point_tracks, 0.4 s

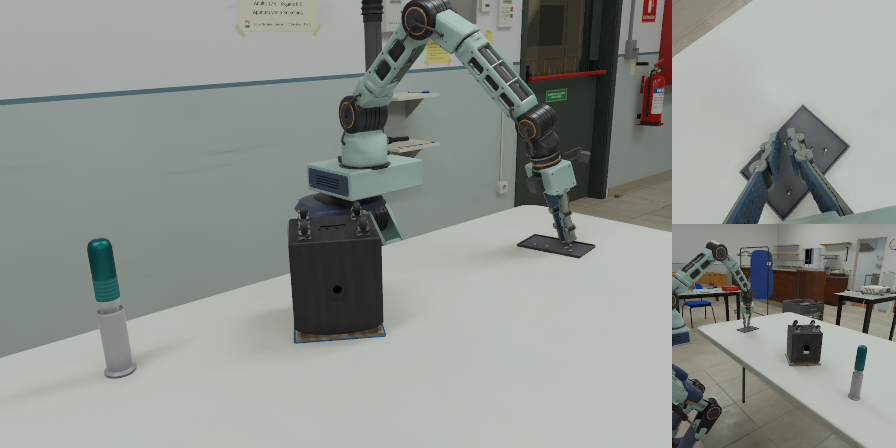R 541 20 1353, 37 86 34, 25 26 -93, 12. Base. Camera 1216, -5 -96 -28
0: (552.6, 186.5, 1.312)
1: (560.8, 229.7, 1.368)
2: (569.3, 233.5, 1.338)
base: (0.000, 0.000, 0.000)

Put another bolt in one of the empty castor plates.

0: (552.4, 187.9, 1.314)
1: (560.6, 231.0, 1.370)
2: (569.2, 234.8, 1.340)
